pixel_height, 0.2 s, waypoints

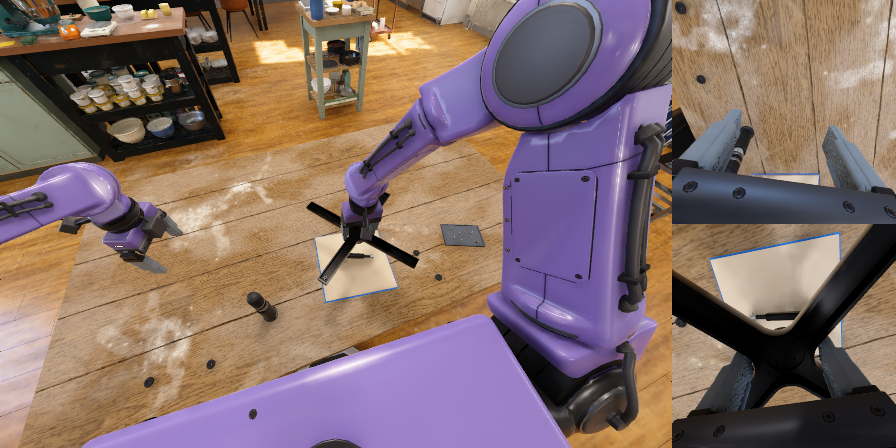R 65 552 343, 0 100 0, -98 0 -21, 70. L -398 471 244, 0 100 0, -1 0 100, 88. Base. Camera 754, 0 83 56, 100 0 0

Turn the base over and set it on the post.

R357231201500500500490 L166249283 B500500500
